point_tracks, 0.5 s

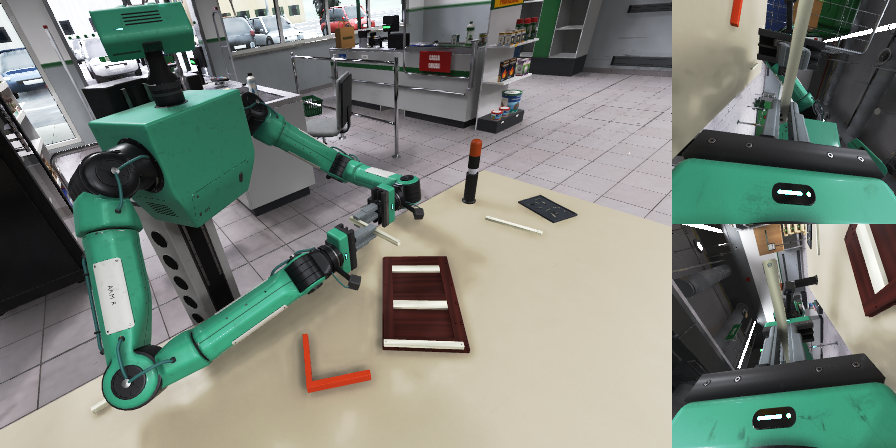R 87 20 826, 75 -43 50, 11 83 55, 11. L 62 -11 878, -75 43 -50, -11 -83 -55, 12. Base. Camera 643, -11 -83 -55
0: (333.9, 253.6, 0.766)
1: (369.3, 225.8, 0.817)
2: (369.8, 236.0, 0.835)
10: (387.9, 201.0, 0.938)
11: (357.7, 213.8, 0.869)
12: (358.5, 223.6, 0.886)
base: (0.000, 0.000, 0.000)

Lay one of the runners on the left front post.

0: (332.0, 255.8, 0.761)
1: (367.9, 229.6, 0.816)
2: (368.3, 236.1, 0.827)
10: (389.4, 200.3, 0.942)
11: (359.2, 209.7, 0.868)
12: (360.4, 225.7, 0.896)
